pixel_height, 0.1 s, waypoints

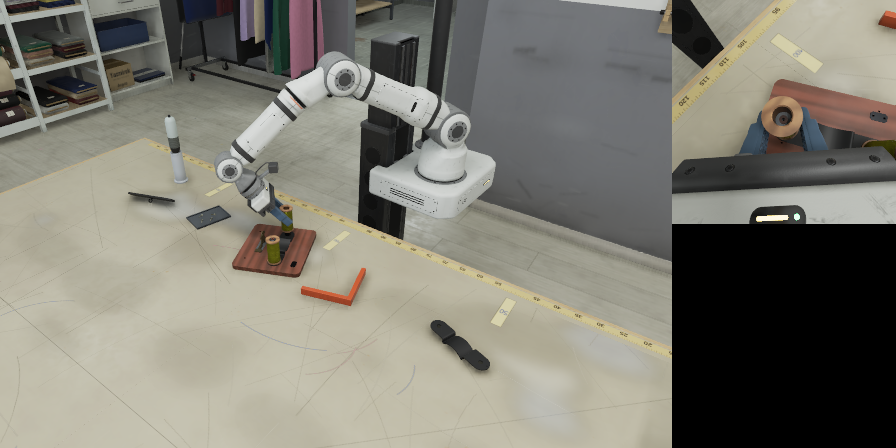R -136 769 1188, 64 76 9, 14 0 -99, 33. Base. Camera 844, 0 55 83, 100 0 0

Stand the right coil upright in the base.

R286221057500498501469 B500500500
